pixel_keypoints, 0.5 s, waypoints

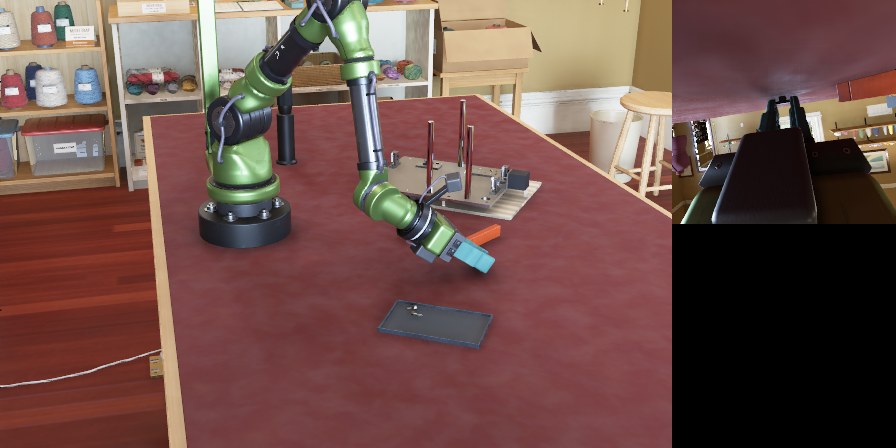R 239 58 1460, 81 46 38, -22 -36 91, 19. Camera 617, -1 -93 -37

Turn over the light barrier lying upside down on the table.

R589483493647539498640530492
